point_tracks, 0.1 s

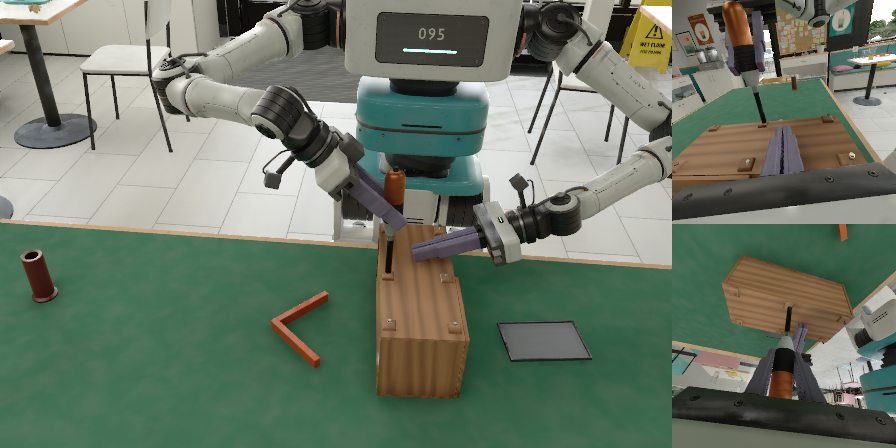R 97 -17 981, 70 55 45, -7 -57 82, 33. L 150 51 1087, -96 26 10, -7 -57 82, 2. Base. Camera 813, 1 -82 -57
0: (343.5, 169.0, 0.927)
1: (397.1, 222.1, 0.960)
2: (392.0, 203.8, 1.003)
10: (483.8, 234.2, 1.074)
11: (417.1, 247.9, 1.096)
12: (419.3, 255.3, 1.078)
base: (0.000, 0.000, 0.000)

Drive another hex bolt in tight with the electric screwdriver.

0: (343.0, 165.0, 0.922)
1: (396.6, 216.7, 0.958)
2: (392.5, 201.9, 0.994)
10: (484.0, 237.6, 1.079)
11: (417.8, 251.8, 1.104)
12: (420.4, 260.6, 1.082)
